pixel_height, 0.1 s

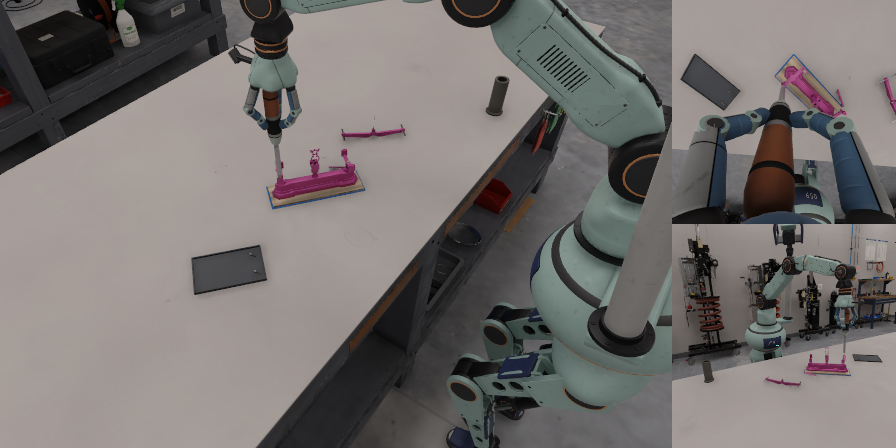R -124 599 858, -3 100 1, 87 2 49, 22, tips 0 -26 145, 14 6 143, -14 7 143. Base. Camera 836, 0 73 69, 100 1 0

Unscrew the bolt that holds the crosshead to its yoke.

R276119238498530500485t501530483i477481481m521482483
